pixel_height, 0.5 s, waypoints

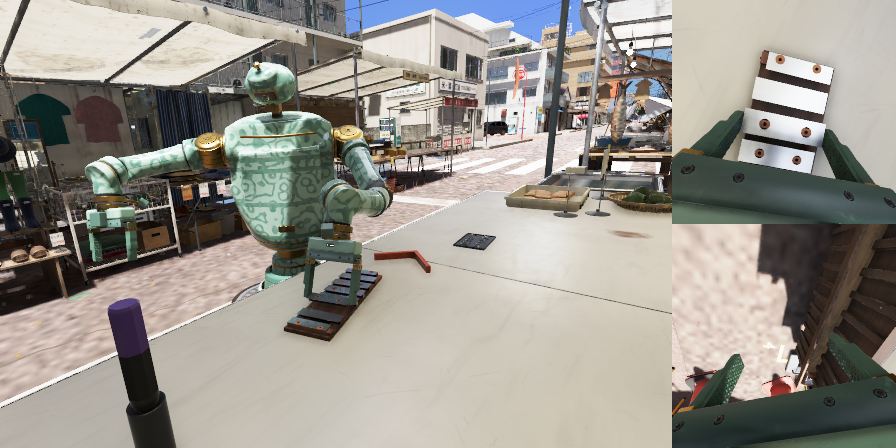R -581 271 832, 1 98 -21, 96 -7 -28, 105. L -32 334 678, -16 93 -34, -90 0 43, 96. Base. Camera 374, -1 25 97, 100 5 0

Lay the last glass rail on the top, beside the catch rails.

R114255104 L329296036499501500490 B500500500
